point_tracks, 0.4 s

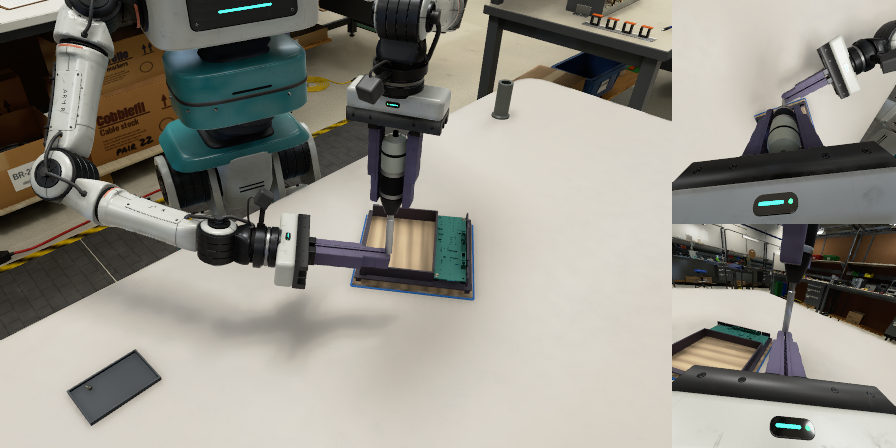R 72 55 913, 99 11 10, 1 60 -80, 2. L 82 -44 838, 0 80 60, -93 -22 30, 37. Base. Camera 718, -1 -79 -61
0: (305.6, 249.5, 0.901)
1: (379.9, 252.8, 0.921)
2: (381.0, 261.7, 0.904)
10: (395.8, 118.4, 0.766)
11: (372.6, 189.2, 0.846)
12: (409.7, 197.1, 0.829)
base: (0.000, 0.000, 0.000)

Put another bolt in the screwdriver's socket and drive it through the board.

0: (306.0, 250.7, 0.903)
1: (380.3, 254.0, 0.922)
2: (381.2, 262.4, 0.906)
10: (395.6, 119.7, 0.768)
11: (377.5, 191.3, 0.846)
12: (403.8, 197.0, 0.834)
